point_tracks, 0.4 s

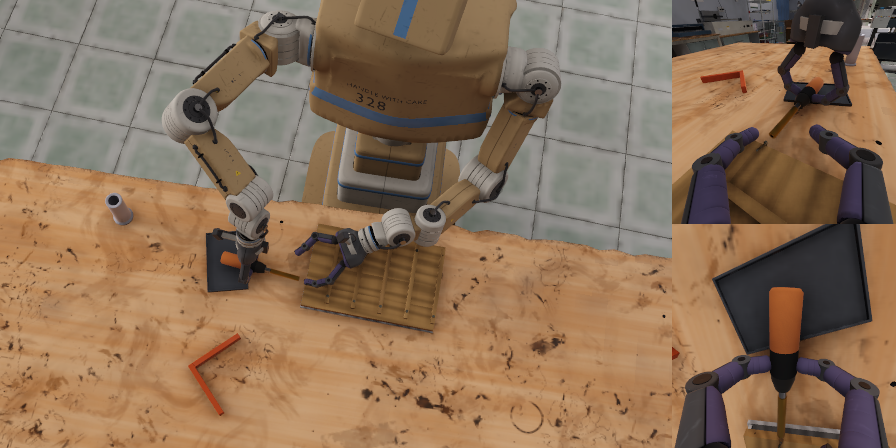R -198 100 1807, -7 48 87, 27 -83 48, 23, tips 0 -20 130, 0 19 130. L -71 98 1780, -90 38 21, -30 -89 35, 59, tips 0 38 146, 0 -37 147. Base. Camera 1742, 2 -37 -93
0: (249.7, 241.8, 1.702)
1: (248.1, 273.2, 1.796)
2: (254.1, 257.5, 1.817)
3: (0.000, -0.020, 0.130)
4: (0.000, 0.019, 0.130)
10: (351.2, 245.7, 1.755)
11: (299.7, 249.9, 1.793)
12: (309.2, 280.6, 1.766)
13: (0.000, 0.038, 0.146)
14: (0.000, -0.037, 0.147)
base: (0.000, 0.000, 0.000)

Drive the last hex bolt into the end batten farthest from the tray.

0: (252.7, 242.2, 1.701)
1: (252.1, 271.0, 1.799)
2: (256.0, 260.5, 1.813)
3: (0.000, -0.008, 0.123)
4: (0.000, -0.001, 0.117)
10: (352.9, 244.3, 1.763)
11: (301.5, 248.4, 1.802)
12: (311.1, 279.1, 1.774)
14: (0.000, -0.038, 0.147)
